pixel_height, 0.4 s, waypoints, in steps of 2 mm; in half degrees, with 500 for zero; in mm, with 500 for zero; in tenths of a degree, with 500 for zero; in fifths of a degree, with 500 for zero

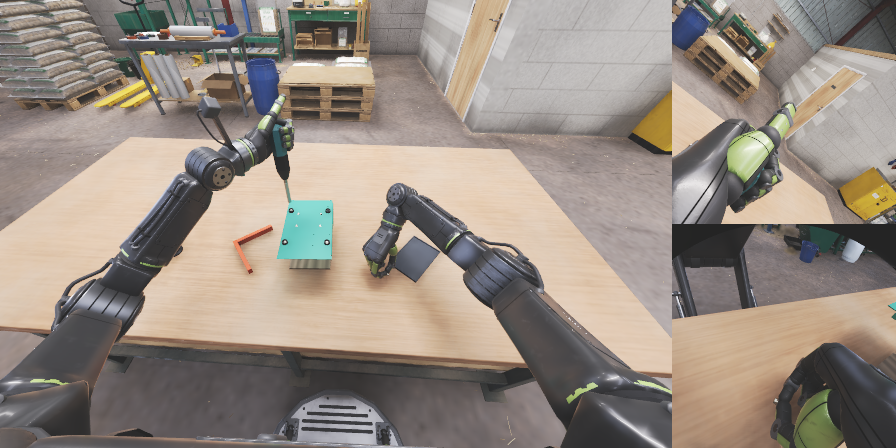R 139 584 347, 20 94 -28, -80 0 -60, 0, tips 17 38 106, 19 51 108, 7 44 67, -10 42 59, -22 41 54. L -71 244 522, 96 7 27, 27 1 -96, 0, tips 65 -96 79, 23 -33 66, 5 -32 69, -11 -30 69, -29 -45 78. Base. Head 2 47. Camera 1368, 0 73 68, 100 0 0

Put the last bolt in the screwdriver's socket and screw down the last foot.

R384273393500503500500t500502499i500497499m500500500l500500499 L304128562500500501500t500500500i500497495m500495493r500497494l500500498 B500500500 E500500
